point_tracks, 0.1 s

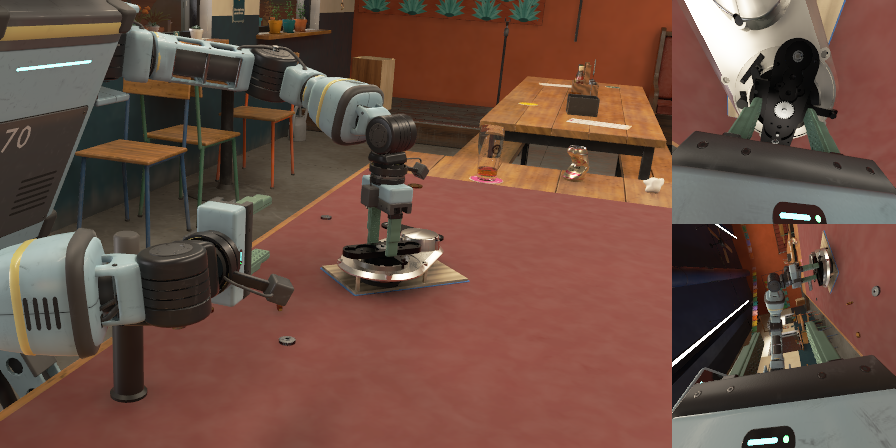R -94 6 973, 32 -26 91, -6 95 29, 60. L 86 37 1473, -6 96 29, 43 29 -85, 60. Base. Camera 532, 6 -96 -29
0: (214.2, 256.6, 0.863)
1: (259.8, 196.8, 0.961)
2: (257.5, 258.3, 0.984)
10: (386.3, 180.6, 1.439)
11: (391.7, 249.5, 1.439)
12: (371.0, 236.4, 1.508)
base: (0.000, 0.000, 0.000)

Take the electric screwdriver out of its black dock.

0: (208.2, 245.7, 0.861)
1: (255.9, 193.6, 0.963)
2: (250.2, 256.0, 0.982)
10: (386.4, 180.9, 1.439)
11: (391.8, 249.9, 1.440)
12: (371.1, 236.7, 1.508)
